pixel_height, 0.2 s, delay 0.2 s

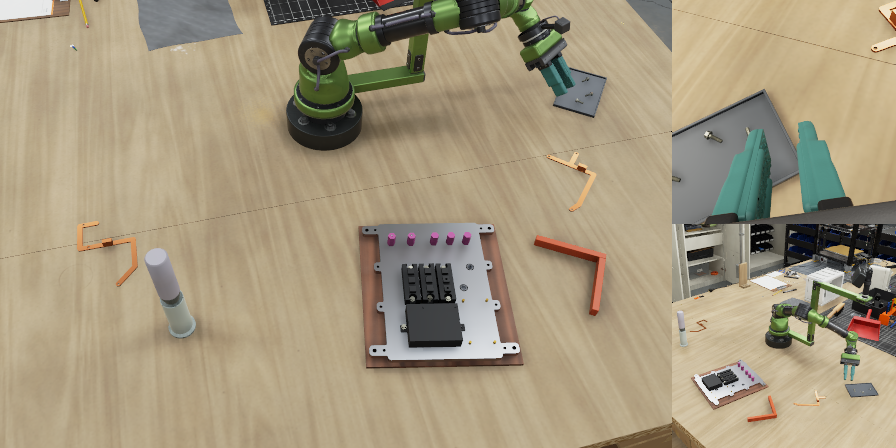R 521 978 1140, 55 66 -51, -68 1 -73, 23. Camera 1033, 0 79 61, 100 0 0

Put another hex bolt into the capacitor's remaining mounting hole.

R574086046481466473500
